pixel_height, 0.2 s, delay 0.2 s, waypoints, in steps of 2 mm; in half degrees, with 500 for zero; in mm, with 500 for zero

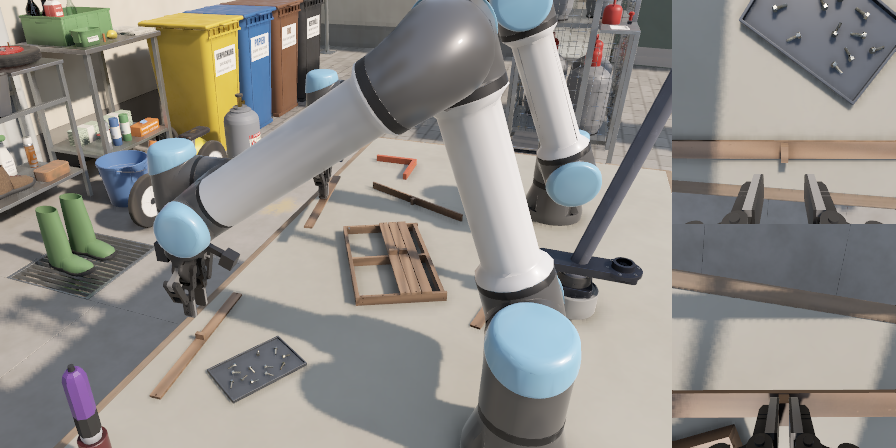R -42 602 1331, -1 100 0, 23 0 97, 7. L -266 600 846, 0 100 0, -29 0 -96, 30. Camera 1454, -1 47 88, 100 2 0

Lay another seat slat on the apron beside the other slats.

R343193437500487499493 L194298428
